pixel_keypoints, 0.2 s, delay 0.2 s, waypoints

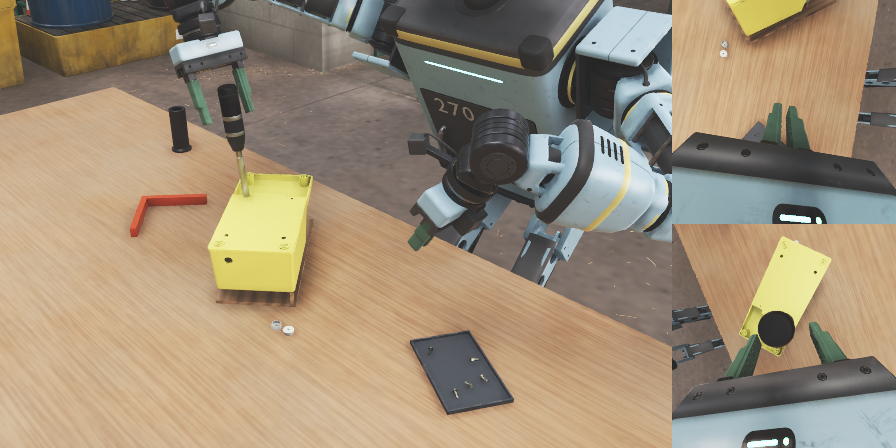R -182 -188 1099, 29 94 19, -82 34 -46, 68. L 124 22 955, -36 56 75, 71 -35 61, 8. Base. Camera 656, 0 -86 -51

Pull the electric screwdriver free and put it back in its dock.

R376237490422334489374354490 L624446501590513502576526499 B500500500
